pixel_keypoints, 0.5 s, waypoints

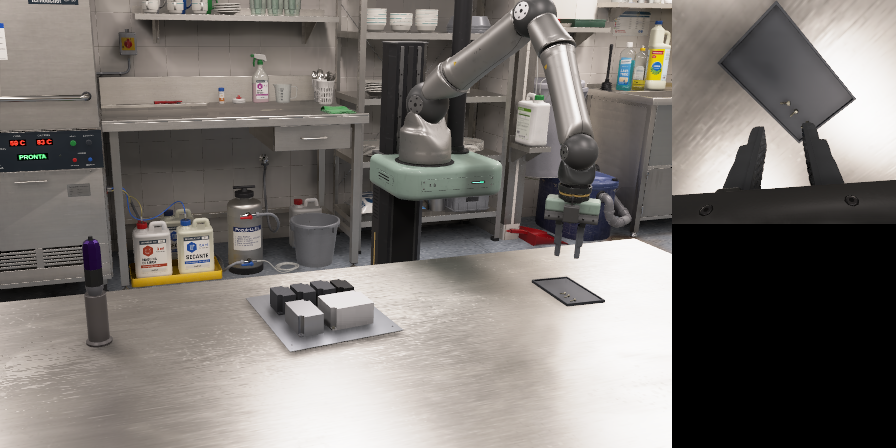R 514 60 1528, -2 96 29, 93 12 -36, 30. Base. Camera 595, 2 -96 -29

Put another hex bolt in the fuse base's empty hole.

R733501513716575513738579513
